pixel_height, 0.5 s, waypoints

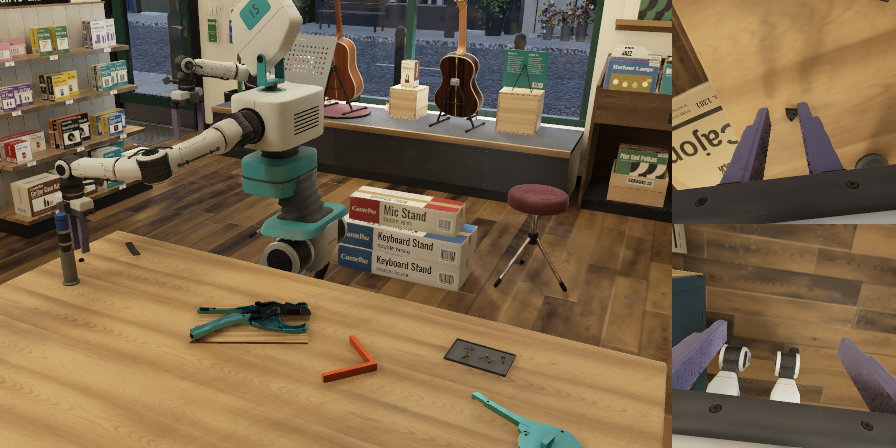R -553 615 2443, 0 100 0, 46 0 89, 128. L -778 827 1837, 0 100 0, 80 0 -60, 32. Base. Camera 868, 0 37 93, 100 -1 0

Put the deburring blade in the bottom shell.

R189132253 L081253022500500500497
